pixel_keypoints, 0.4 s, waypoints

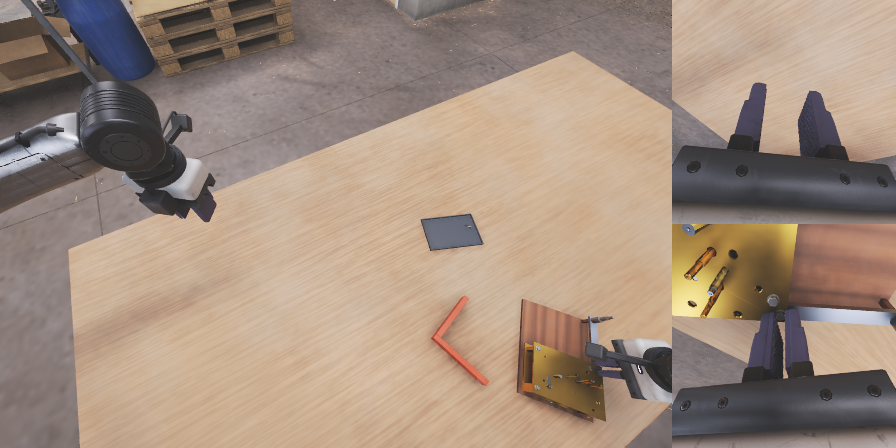R 555 293 530, 2 47 88, 10 -88 47, 7. L -240 -28 450, -1 47 89, 99 14 -7, 32. Base. Head 2 62. Camera 659, 0 -47 -88

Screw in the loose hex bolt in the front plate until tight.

R826719530765726526765710518 L315402497372476498344470498 B500500500 E499500
